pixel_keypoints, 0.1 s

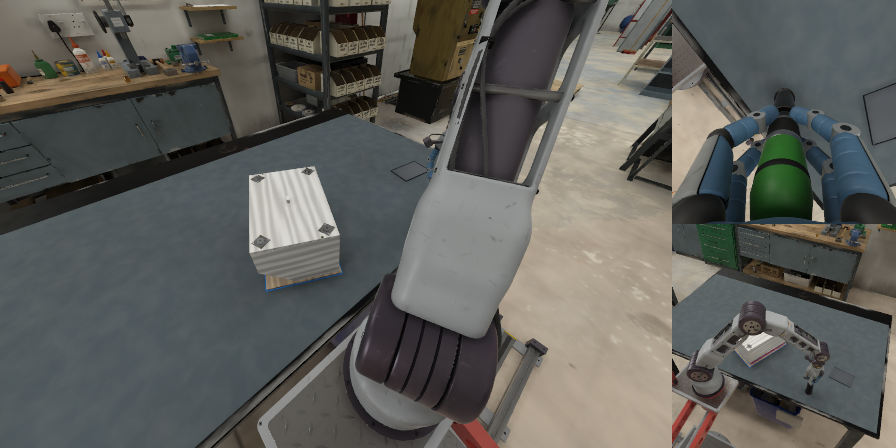R 332 -151 742, -2 71 71, -19 -70 69, 11, tips 21 -13 145, 18 14 146, -18 10 146, -18 -12 146. Base. Camera 569, 0 -70 -72

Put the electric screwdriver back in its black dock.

R615375501605434496598424505t499496500i500504500m500504500r500497500 B500500500
